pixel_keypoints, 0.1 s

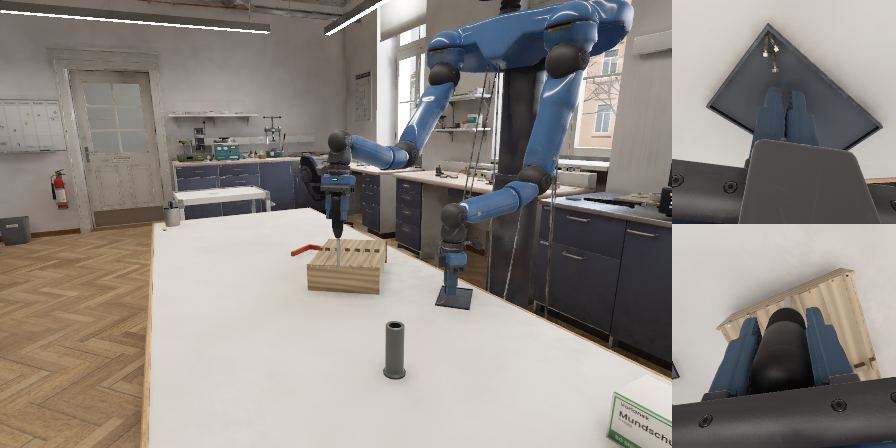R 2 -25 1200, -5 100 6, -91 -7 40, 36. L 339 196 1170, 2 97 23, -14 -22 97, 7. Base. Camera 501, -2 -97 -23

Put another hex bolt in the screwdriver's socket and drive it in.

R502432502506491503492490500 L614540500609594503614600496
